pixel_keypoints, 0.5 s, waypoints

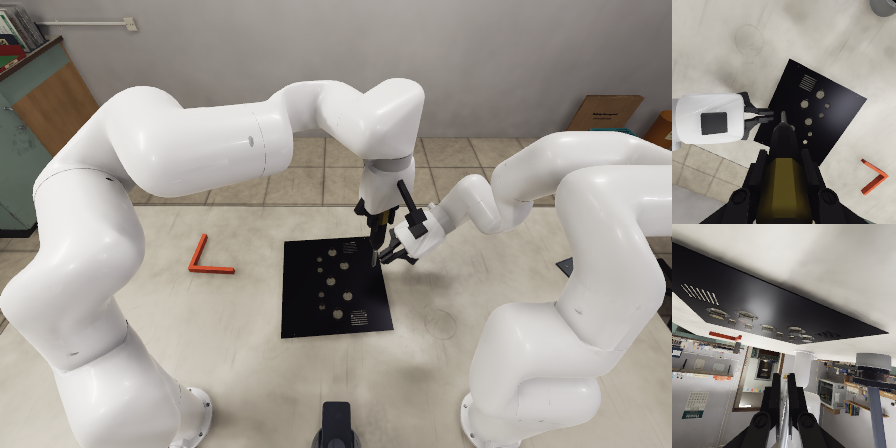R 138 82 851, -81 57 17, 45 77 -45, 7. L 96 -17 686, 0 66 75, -87 37 -33, 33. Camera 806, 0 -66 -75

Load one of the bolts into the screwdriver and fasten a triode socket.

R560504529521537532530551549 L527450543520511548528509527
